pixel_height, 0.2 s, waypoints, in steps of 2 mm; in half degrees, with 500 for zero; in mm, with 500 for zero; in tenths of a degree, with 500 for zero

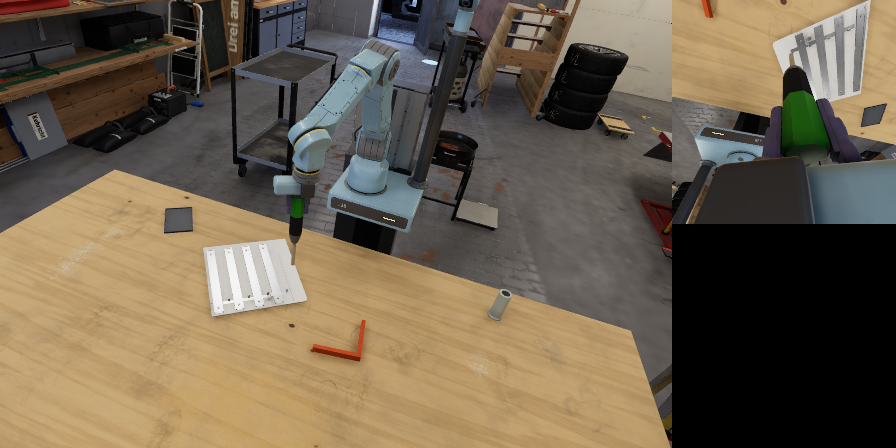R -11 586 865, 0 100 0, -98 0 -19, 33. Base. Camera 1691, 7 58 81, 99 -12 0

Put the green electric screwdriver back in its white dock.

R324206556500501500468 B500500500
